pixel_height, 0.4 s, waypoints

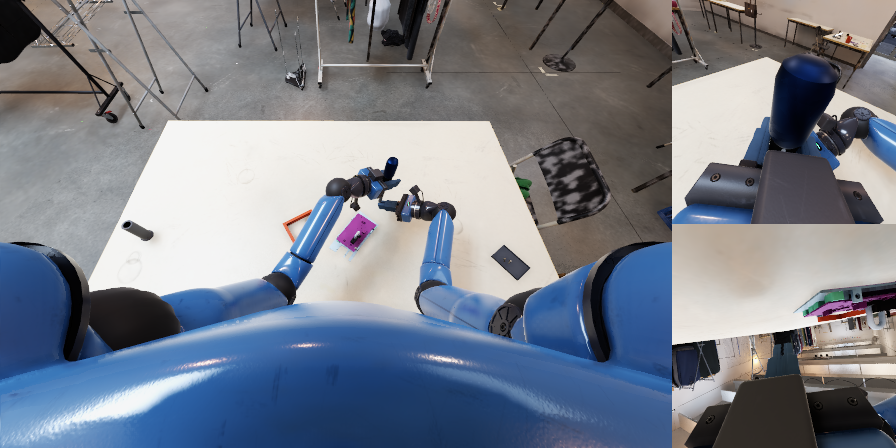R 180 751 462, -82 41 40, -44 0 -90, 3. L 189 607 478, 81 34 47, 50 0 -87, 35. Base. Head 0 63. Camera 821, 0 89 45, 100 0 0

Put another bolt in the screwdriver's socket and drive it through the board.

R380203069513500526501 L391178210500500499465 B500500500 E501500
